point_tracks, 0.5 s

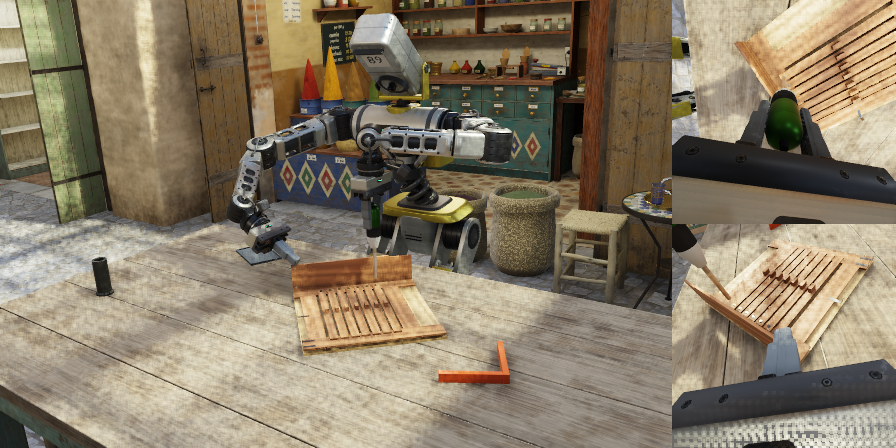R -105 89 1635, 71 62 -35, -61 27 -75, 0. L 91 -6 1602, 5 95 30, -60 27 -75, 35. Base. Camera 677, -6 -95 -30
0: (261.2, 228.9, 1.677)
1: (295.6, 257.3, 1.642)
2: (290.4, 259.8, 1.627)
10: (370.0, 173.2, 1.567)
11: (365.5, 223.8, 1.581)
12: (378.0, 217.8, 1.623)
base: (0.000, 0.000, 0.000)

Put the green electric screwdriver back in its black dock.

0: (261.4, 230.3, 1.678)
1: (295.7, 259.0, 1.645)
2: (290.5, 261.5, 1.630)
10: (369.8, 172.9, 1.566)
11: (366.5, 223.0, 1.585)
12: (376.8, 218.0, 1.619)
